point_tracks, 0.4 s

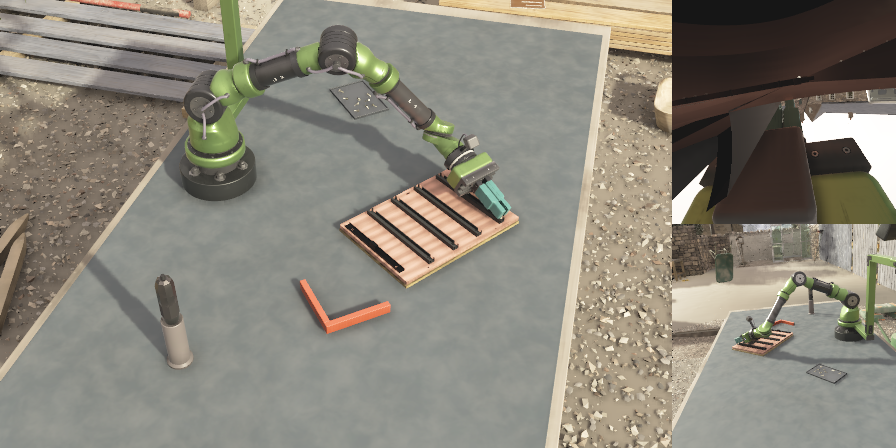R 342 -31 1772, 56 77 -31, 80 -40 44, 6. Camera 1203, -2 -75 -66
0: (465.0, 164.9, 1.810)
1: (495.7, 210.7, 1.767)
2: (504.6, 205.7, 1.778)

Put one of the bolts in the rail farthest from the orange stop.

0: (464.7, 163.9, 1.808)
1: (495.5, 209.7, 1.766)
2: (504.1, 205.0, 1.777)
